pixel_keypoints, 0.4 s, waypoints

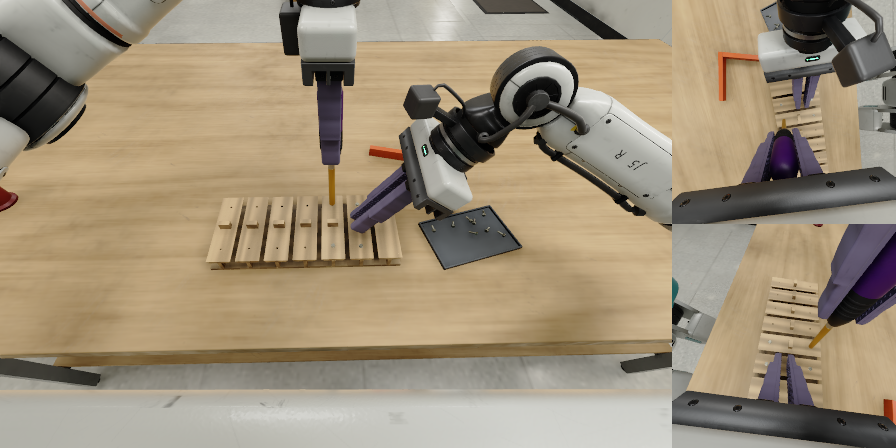R 39 -7 435, -57 48 67, 0 -82 58, 11. L -7 -109 381, 0 58 82, 0 82 -58, 31. Base. Camera 409, 0 -58 -82

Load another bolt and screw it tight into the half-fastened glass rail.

R581426504524505503523482503 L494251515494393536494380488 B500500500
